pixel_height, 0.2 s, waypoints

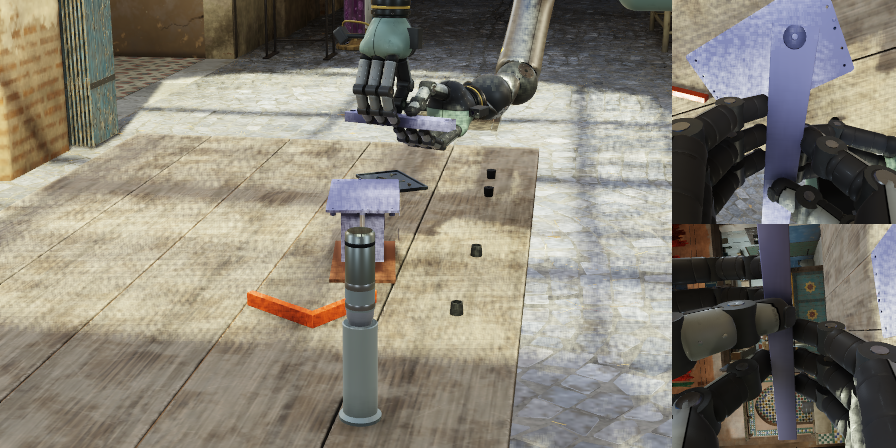R 117 338 1653, -59 1 -81, 0 100 0, 11, tips 0 -15 145, 23 13 147, 0 13 146, -23 12 147. L 78 329 1668, -2 100 -7, 57 7 82, 19, tips 0 19 144, 23 -17 146, 0 -18 146, -23 -18 147. Camera 568, 0 29 96, 100 1 0

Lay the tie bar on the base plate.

R413120231500500500504t500497499i500503499m500503499r500503499 L388112240500500500485t500468483i500517493m500517493r500518492
